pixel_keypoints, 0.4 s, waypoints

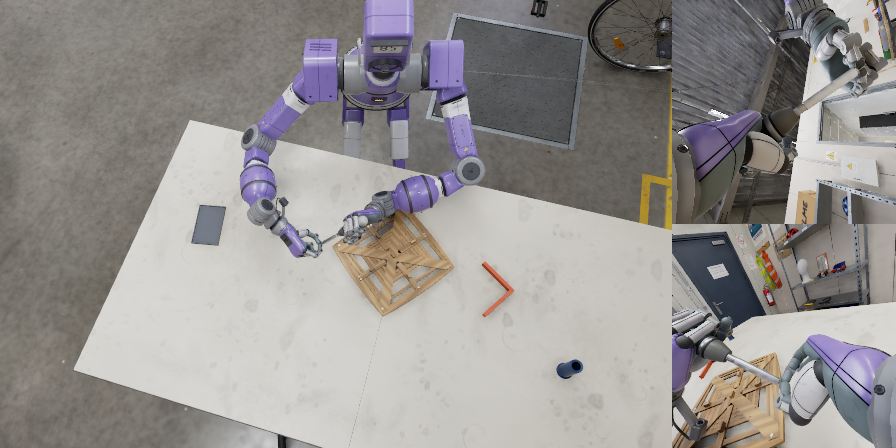R -45 68 1687, 83 9 55, 16 90 -40, 0, tips 18 40 105, 19 53 107, 7 45 64, -10 43 58. L 54 62 1561, -6 84 -54, 75 40 53, 0, tips 35 -64 102, 20 -38 66, 6 -38 66, -9 -35 60. Base. Camera 1689, -3 -40 -92

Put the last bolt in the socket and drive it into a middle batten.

R452526499t501502499i500498499m500500501r500500500 L519480500519532500515528500t499500500i501492492m499492494r499492494 B500500500
